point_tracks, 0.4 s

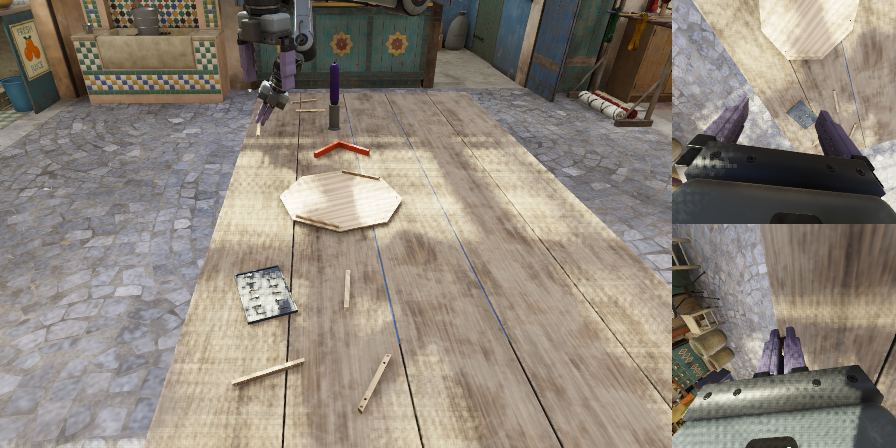R -257 -355 1507, -50 74 44, 86 37 36, 9. L -137 -293 893, 0 84 54, 82 31 -49, 94. Base. Camera 595, 1 -84 -54
0: (275.4, 88.3, 1.455)
1: (255.9, 117.2, 1.502)
2: (263.6, 121.1, 1.512)
10: (262.5, 13.3, 0.828)
11: (289.0, 83.0, 0.865)
12: (247.2, 74.3, 0.920)
base: (0.000, 0.000, 0.000)

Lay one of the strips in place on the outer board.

0: (275.5, 88.3, 1.455)
1: (257.2, 117.8, 1.504)
2: (262.6, 120.4, 1.511)
10: (262.8, 13.4, 0.829)
11: (289.2, 83.0, 0.866)
12: (247.4, 74.2, 0.921)
base: (0.012, 0.001, -0.040)
